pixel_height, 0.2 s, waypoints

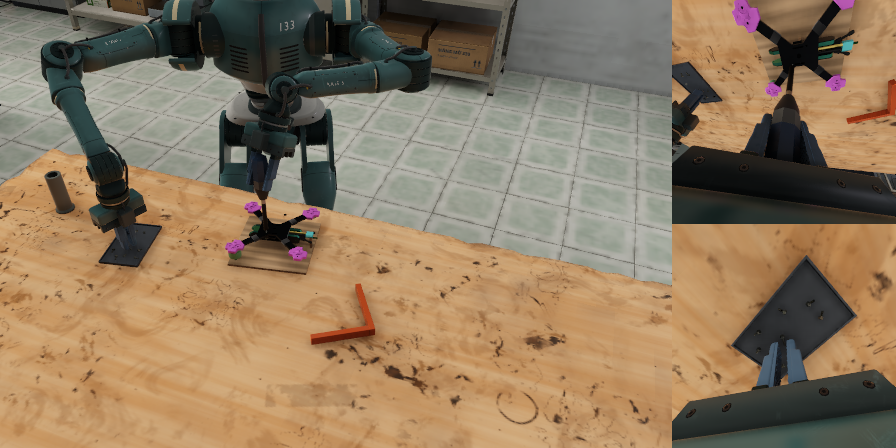R -492 877 1000, 0 100 0, 68 0 73, 10. L -167 708 1005, -26 89 -39, 83 0 -55, 34. Base. Camera 905, 0 63 77, 100 0 0

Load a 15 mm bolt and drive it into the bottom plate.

R127241028499499500501 L259181196500500500466 B500500500
